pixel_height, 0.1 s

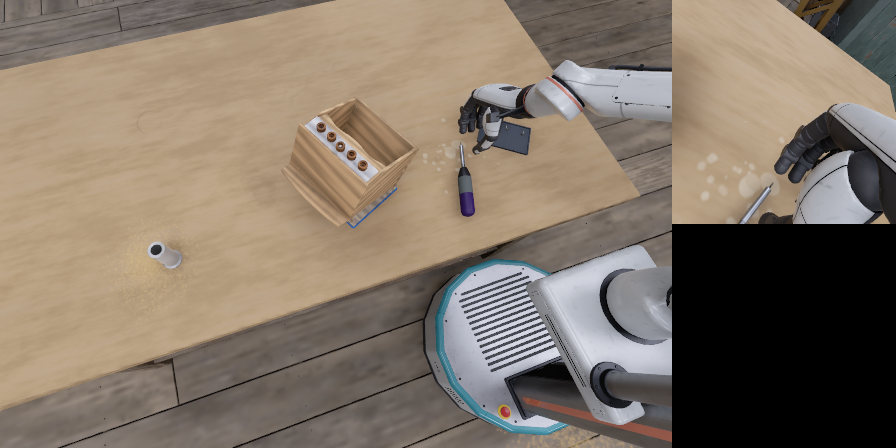R 377 742 522, 1 99 -13, -21 13 97, 50, tips 22 32 176, 30 103 178, 5 104 178, -18 106 172, -39 109 155. Base. Camera 838, 2 94 35, 100 -3 0

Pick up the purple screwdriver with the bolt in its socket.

R472141097500525500505t500496501i500502500m500501500r500500500l500500500 B500500500
